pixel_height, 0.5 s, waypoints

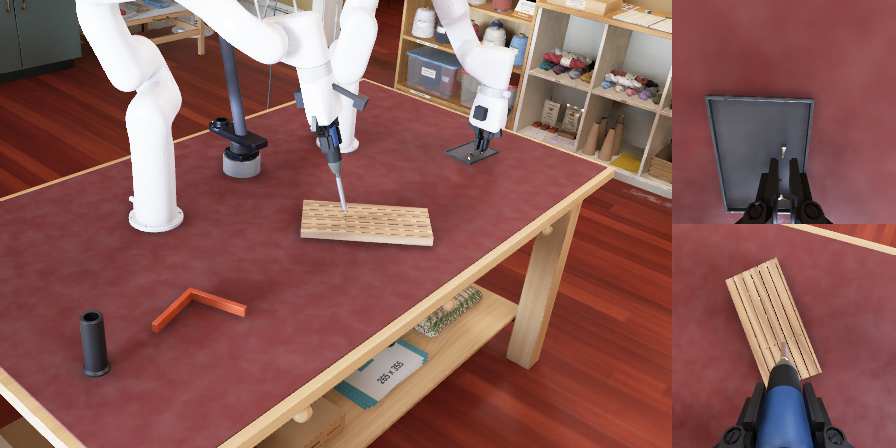R 39 682 1545, 28 96 -3, -37 8 -93, 35. L 500 872 2021, -4 100 -4, 72 0 -70, 10. Camera 915, 4 51 86, 100 -8 0

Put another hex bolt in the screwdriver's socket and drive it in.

R331142220500500500466 L480145029500503499500
